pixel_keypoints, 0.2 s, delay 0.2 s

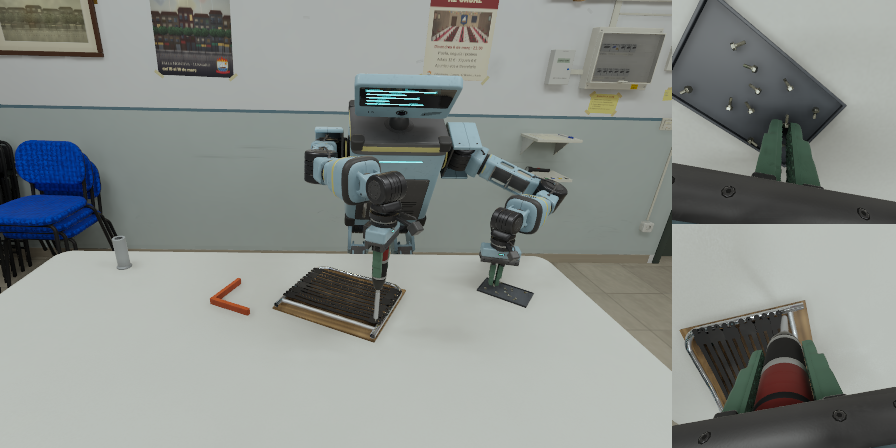R 110 109 953, -2 92 39, -45 34 -82, 37. L 506 183 1239, -3 92 38, -97 -11 19, 7. Base. Camera 654, 2 -92 -38

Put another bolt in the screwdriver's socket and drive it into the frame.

R546497500544561484542566516 L663536503649585502661586503 B500500500
